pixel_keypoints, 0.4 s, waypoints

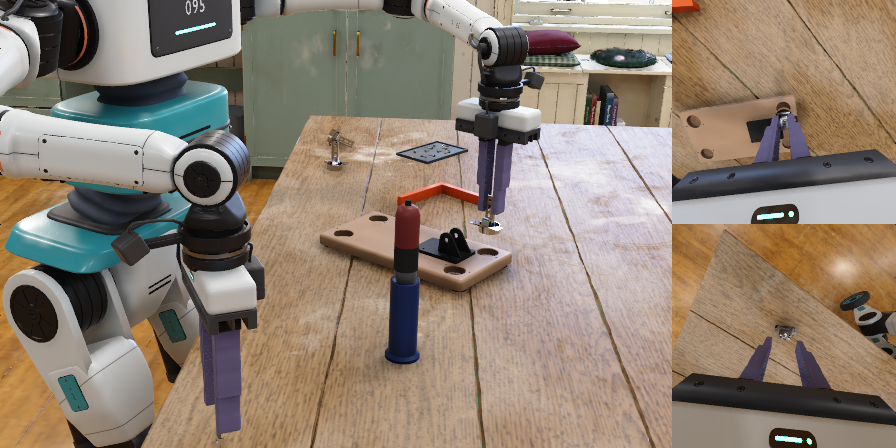R -119 189 941, -1 93 36, -34 -34 87, 44. L 255 -32 1488, -1 93 37, 75 25 -61, 15. Base. Camera 619, 1 -93 -36

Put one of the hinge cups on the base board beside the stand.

R382614499393793500379746500 L660366504658474504648470498 B500500500
